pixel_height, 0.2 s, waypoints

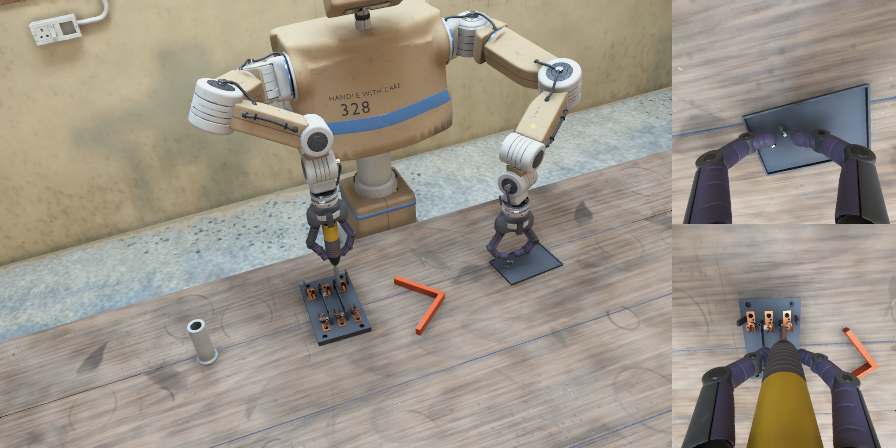R -110 886 1044, 1 100 -1, 98 -1 21, 26, tips 0 -22 146, 0 20 146. L 317 1007 1106, 0 100 1, 99 0 15, 14, tips 0 16 130, 0 -15 131. Base. Camera 1025, -7 61 79, 99 12 0

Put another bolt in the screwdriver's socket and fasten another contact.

R333252137500500500485t500521492i500467483 L510257019500500500499t500500500i500500500
